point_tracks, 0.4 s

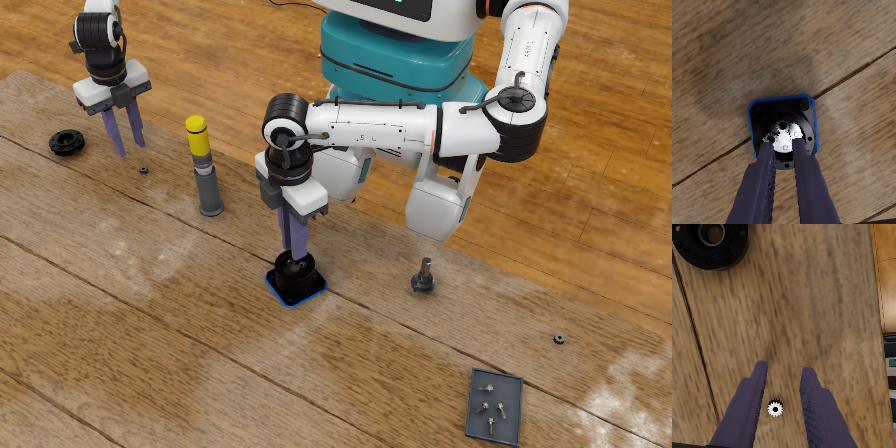R -414 -160 1361, -1 67 74, 76 -48 44, 32. L -68 36 1112, -1 68 74, 59 60 -55, 17. Base. Camera 945, 0 -67 -74
0: (114.6, 95.0, 1.271)
1: (116.9, 148.9, 1.349)
2: (140.0, 137.9, 1.372)
10: (290.5, 193.1, 1.023)
11: (299.9, 252.0, 1.102)
12: (287.4, 238.1, 1.122)
base: (0.000, 0.000, 0.000)

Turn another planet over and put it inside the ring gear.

0: (115.0, 95.6, 1.269)
1: (117.1, 149.3, 1.348)
2: (140.7, 138.7, 1.370)
10: (290.2, 192.9, 1.023)
11: (299.7, 251.9, 1.101)
12: (287.3, 238.0, 1.121)
